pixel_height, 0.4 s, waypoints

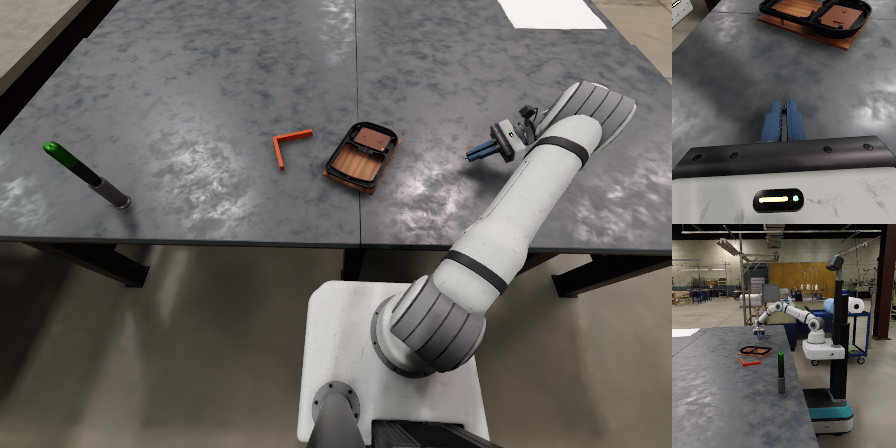R 409 613 565, -86 49 -13, -18 -5 98, 6. Base. Camera 658, 0 88 48, 100 0 0

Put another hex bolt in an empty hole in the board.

R451142079549472486494 B500500500
